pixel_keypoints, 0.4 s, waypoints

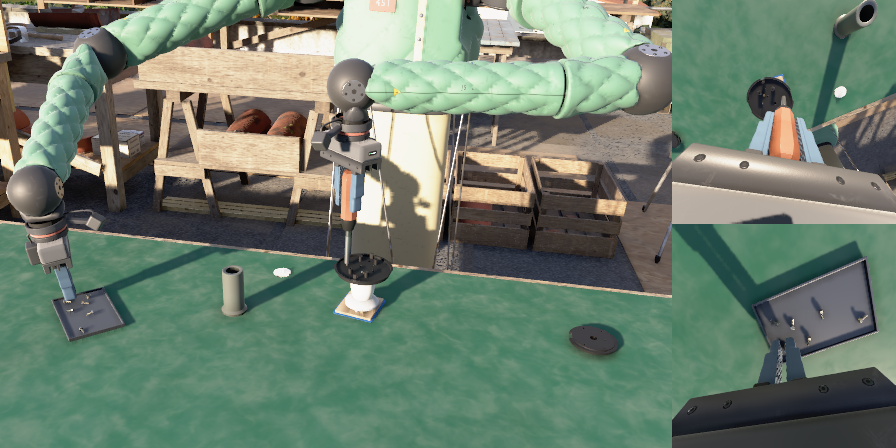R -501 126 1213, 9 88 46, 40 39 -83, 8. L 22 -41 1159, -3 91 42, -63 -35 69, 29. Base. Camera 668, 3 -91 -42

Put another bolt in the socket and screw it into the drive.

R216515500234592502235605498 L514369503508461494515467511 B500500500
